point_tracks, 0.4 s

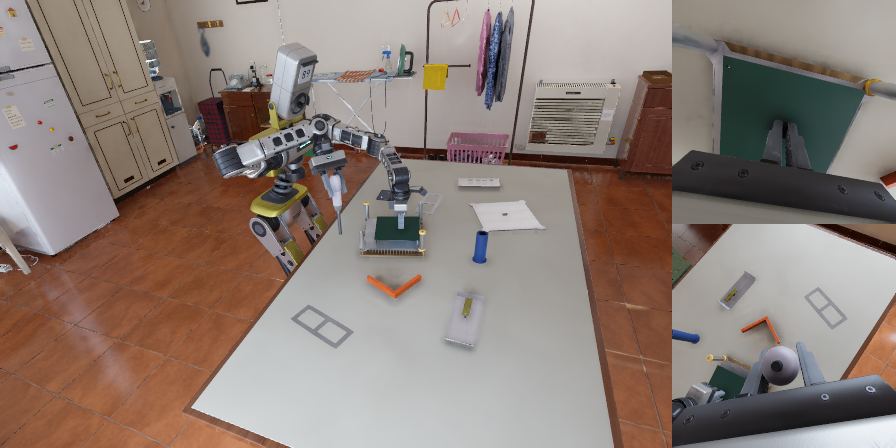R 5 -103 1224, 31 95 -3, -91 29 -31, 35. L 253 2 1504, 10 85 52, -15 53 -83, 7. Base. Camera 873, -9 -85 -52
0: (324.7, 154.5, 1.227)
1: (344.2, 188.1, 1.232)
2: (328.6, 192.7, 1.215)
10: (399.7, 196.3, 1.441)
11: (400.1, 225.4, 1.493)
12: (400.1, 221.7, 1.515)
base: (0.000, 0.000, 0.000)

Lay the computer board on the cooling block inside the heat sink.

0: (324.6, 154.2, 1.227)
1: (341.3, 188.7, 1.229)
2: (331.4, 191.5, 1.218)
10: (399.8, 195.5, 1.438)
11: (400.1, 224.2, 1.493)
12: (400.1, 221.4, 1.510)
